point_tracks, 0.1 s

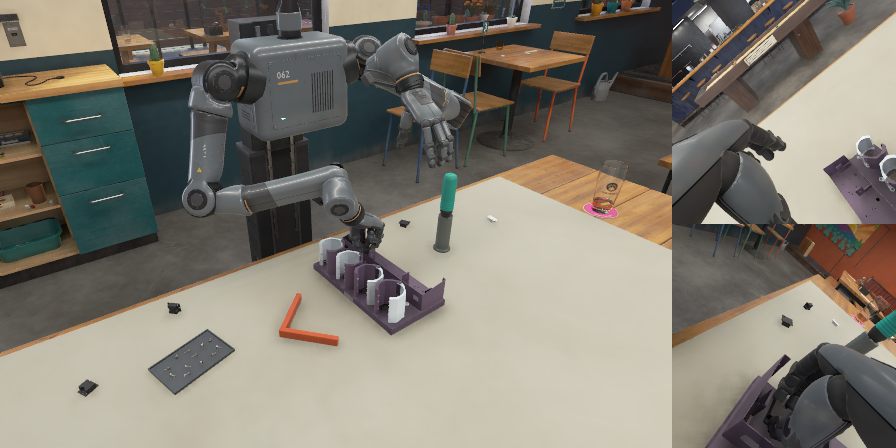R 78 64 1248, 1 86 52, 78 -33 54, 14, tips 17 32 123, 25 63 124, 6 63 124, -14 43 56. L 184 -161 1028, 1 86 51, -55 -42 72, 96, tips 17 13 122, 29 -106 123, 6 -107 125, -18 -107 121. Base. Camera 731, -1 -86 -51
0: (364.6, 208.0, 1.186)
1: (358.8, 248.5, 1.239)
2: (368.2, 244.0, 1.257)
3: (0.017, 0.032, 0.123)
4: (0.025, 0.063, 0.124)
5: (0.006, 0.063, 0.124)
6: (-0.014, 0.043, 0.056)
10: (421.3, 98.4, 0.966)
11: (399.9, 143.9, 1.069)
12: (434.9, 159.9, 0.986)
13: (0.017, 0.013, 0.122)
14: (0.029, -0.106, 0.123)
15: (0.006, -0.107, 0.125)
16: (-0.018, -0.107, 0.121)
base: (0.000, 0.000, 0.000)

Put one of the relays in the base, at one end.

0: (364.8, 208.8, 1.186)
1: (361.0, 248.4, 1.243)
2: (366.5, 245.7, 1.253)
3: (0.019, 0.039, 0.121)
4: (0.025, 0.060, 0.124)
5: (0.006, 0.059, 0.123)
6: (-0.013, 0.043, 0.056)
10: (421.2, 98.4, 0.966)
11: (399.8, 143.9, 1.069)
12: (434.8, 159.9, 0.986)
